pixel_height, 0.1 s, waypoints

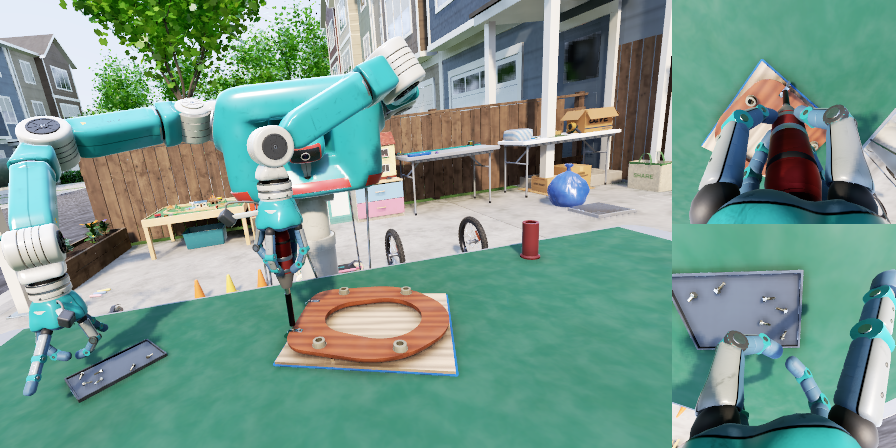R -516 339 556, 0 100 0, -100 0 -4, 9, tips 0 -11 111, 96 0 108, 0 12 111, -92 0 112. L -121 224 602, -4 100 0, -95 -4 31, 28, tips 0 24 122, 17 0 122, 0 -18 123, -24 0 122. Base. Camera 382, -3 25 97, 99 12 0

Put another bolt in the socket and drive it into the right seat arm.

R075362033500501499501t500500500i500500500m500500499r496500496 L283258172500500500486t501470481i464503472m503536473r540502468 B500500500
